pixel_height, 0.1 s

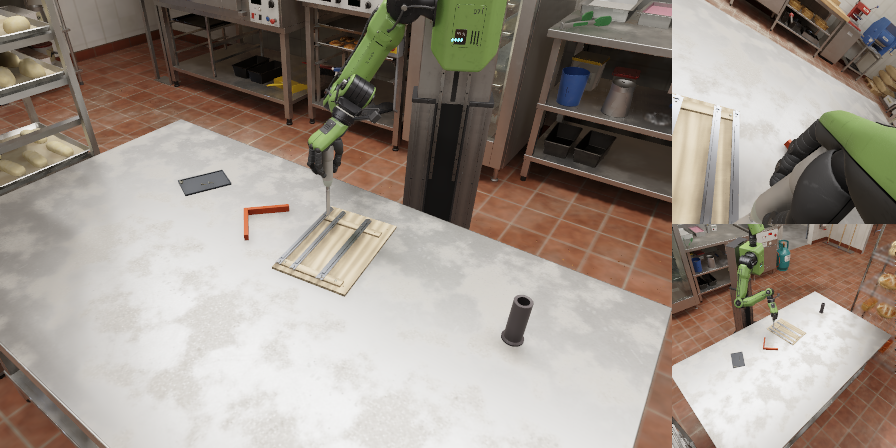R -27 677 1160, -2 100 2, -85 0 -52, 21, tips 15 21 124, 23 57 125, 6 58 125, -11 43 56. Base. Camera 845, 0 59 81, 100 0 0

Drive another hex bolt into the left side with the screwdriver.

R325170167500499500485t499518496i499491497m499490495r500500500 B500500500
